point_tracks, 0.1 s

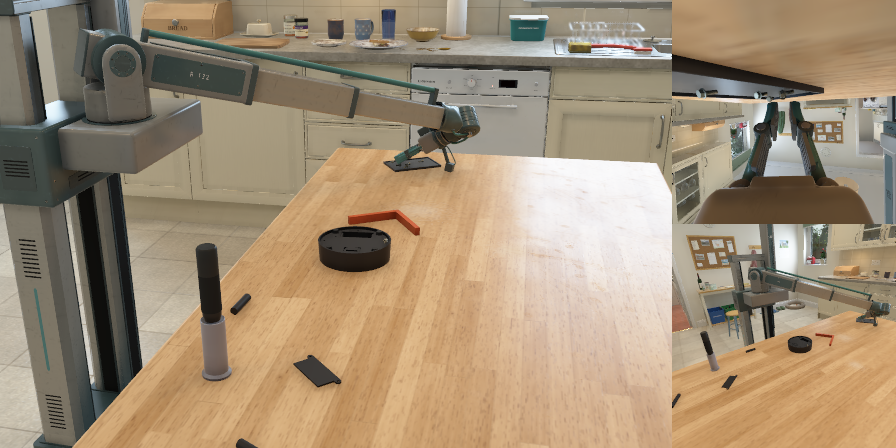R 195 -197 2316, -74 39 55, -45 32 -83, 15. Base. Camera 674, -2 -93 -36
0: (433.7, 138.3, 2.250)
1: (403.0, 154.9, 2.331)
2: (398.6, 157.8, 2.302)
base: (0.000, 0.000, 0.000)

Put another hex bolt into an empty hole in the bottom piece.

0: (433.7, 140.8, 2.254)
1: (402.9, 157.4, 2.333)
2: (398.6, 160.3, 2.305)
